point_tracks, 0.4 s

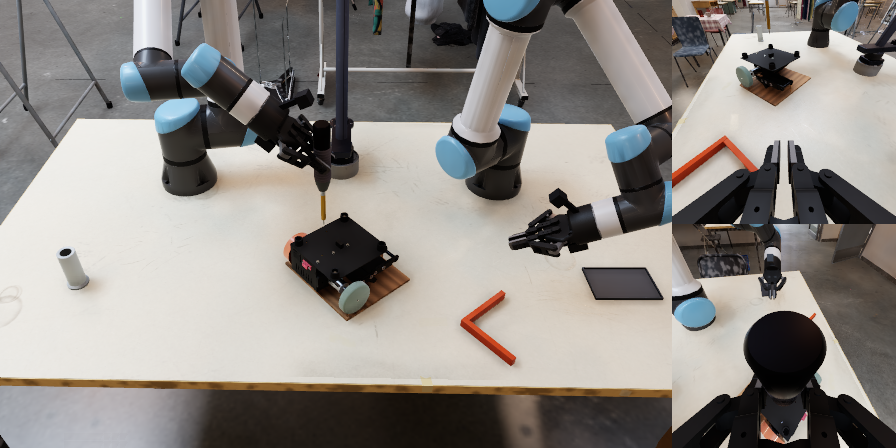R -30 -126 1096, 77 57 28, -20 63 -75, 33. L 389 35 1190, -85 27 45, 19 -63 75, 8. Camera 937, 0 -76 -65
0: (269.6, 118.7, 1.062)
1: (322.3, 150.3, 1.116)
2: (316.3, 165.2, 1.076)
10: (580.4, 224.1, 1.136)
11: (520.2, 235.2, 1.201)
12: (520.9, 243.9, 1.180)

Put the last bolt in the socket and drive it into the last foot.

0: (244.0, 129.8, 1.080)
1: (296.5, 161.7, 1.131)
2: (291.0, 174.0, 1.098)
10: (580.4, 224.0, 1.136)
11: (520.3, 235.0, 1.201)
12: (521.0, 244.0, 1.179)
